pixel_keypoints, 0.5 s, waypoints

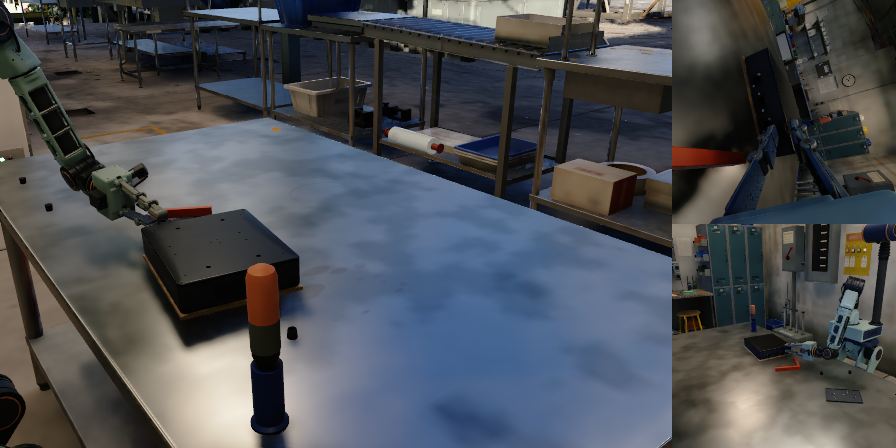R -354 -9 1261, 75 37 -54, 6 -86 -50, 24. Base. Camera 532, -1 -92 -38

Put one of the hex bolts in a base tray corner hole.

R280453509 B500500500
